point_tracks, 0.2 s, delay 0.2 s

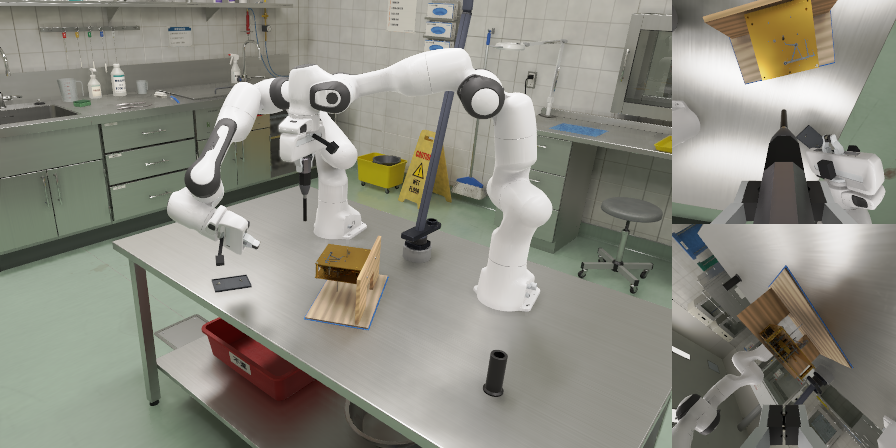R -241 61 1628, 90 44 -3, -17 41 89, 2. L -93 -171 1602, -2 92 38, -47 33 -82, 33. Camera 858, 3 -92 -39
0: (218.1, 225.9, 1.631)
1: (254.2, 242.1, 1.618)
2: (253.9, 244.9, 1.638)
10: (303.2, 123.9, 1.556)
11: (298.6, 166.8, 1.580)
12: (307.9, 162.5, 1.624)

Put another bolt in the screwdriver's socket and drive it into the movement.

0: (228.9, 226.8, 1.673)
1: (265.2, 236.9, 1.650)
2: (266.7, 237.2, 1.671)
10: (303.2, 123.5, 1.556)
11: (301.6, 165.1, 1.593)
12: (305.1, 163.4, 1.610)
